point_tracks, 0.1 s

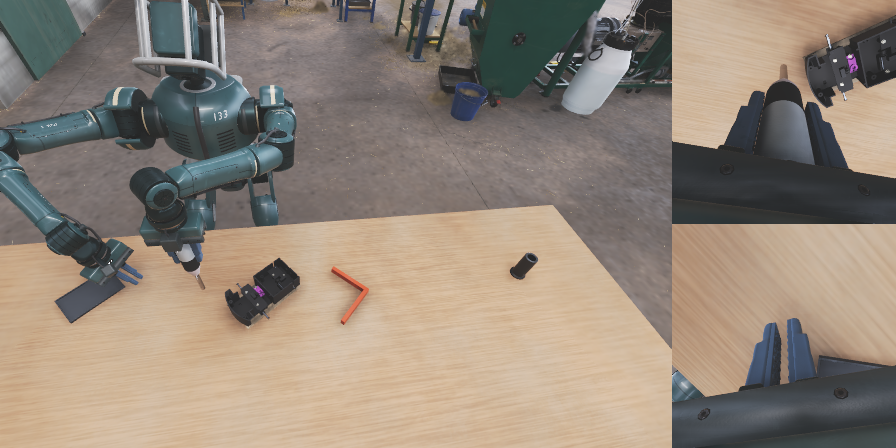R -563 152 894, 24 56 79, -41 80 -45, 8. L -336 73 725, -6 65 75, 99 -7 14, 37. Base. Camera 863, 6 -65 -75
0: (98.8, 256.5, 0.799)
1: (137.6, 272.7, 0.900)
2: (130.6, 281.6, 0.887)
10: (169.8, 220.5, 0.635)
11: (200.0, 254.3, 0.729)
12: (173.8, 256.3, 0.721)
base: (0.000, 0.000, 0.000)

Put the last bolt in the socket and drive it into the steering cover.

0: (88.5, 251.9, 0.804)
1: (123.9, 270.8, 0.905)
2: (115.2, 279.0, 0.891)
10: (169.6, 220.0, 0.634)
11: (191.5, 254.6, 0.726)
12: (182.3, 255.3, 0.723)
